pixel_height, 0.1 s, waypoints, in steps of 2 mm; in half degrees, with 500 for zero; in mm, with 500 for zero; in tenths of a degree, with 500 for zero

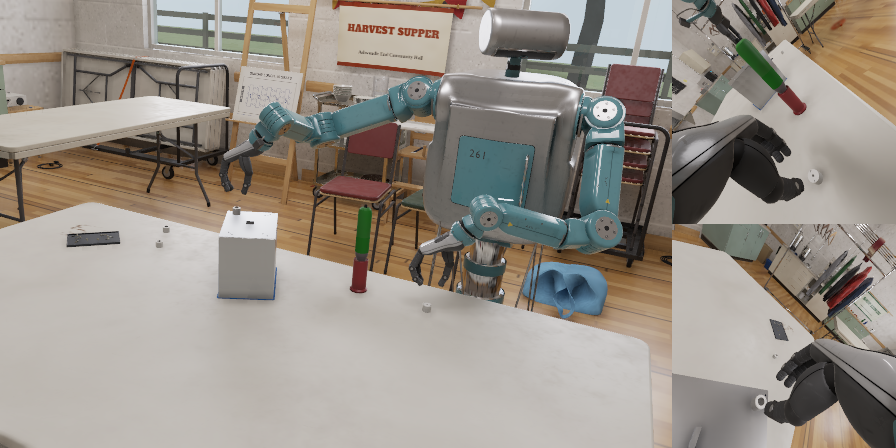R -235 459 1555, -1 100 -1, -91 0 42, 33, tips 15 23 125, 21 71 126, 4 71 126. L 279 610 1371, 0 100 1, 98 0 -19, 36, tips 15 -21 124, 21 -72 125, 4 -72 125. Base. Camera 1459, 2 33 94, 100 -7 0

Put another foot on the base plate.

R235187500499500500501t500500500i500500500m500500500 L429285416500499501499t500500500i500500500m500500500 B500499500
